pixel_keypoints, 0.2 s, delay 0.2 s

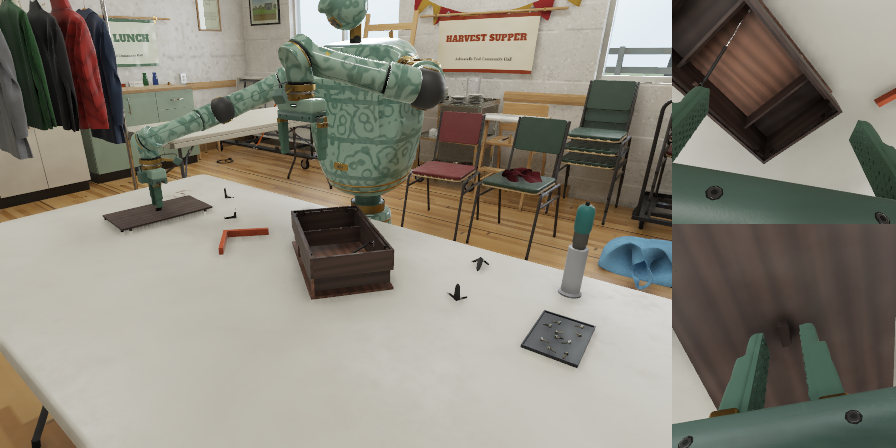R -599 -72 1503, 1 93 36, 69 26 -68, 25. L -77 -170 1049, 1 93 36, -76 -23 61, 110. Base. Camera 515, -1 -93 -36

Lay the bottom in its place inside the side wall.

R317421504 B500500500
